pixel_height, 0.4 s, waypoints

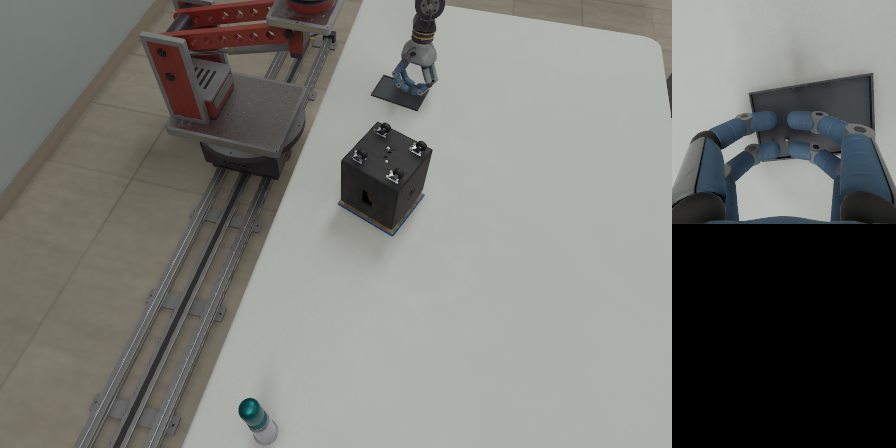R 221 977 1091, -7 97 -23, -83 7 55, 10, tips 19 -14 131, 18 11 131, -18 12 131, -18 -12 130. Base. Camera 1001, 0 84 54, 100 0 0

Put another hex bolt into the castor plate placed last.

R411091019500500500498t500502500i500501500m500499500r500501500 B500500500
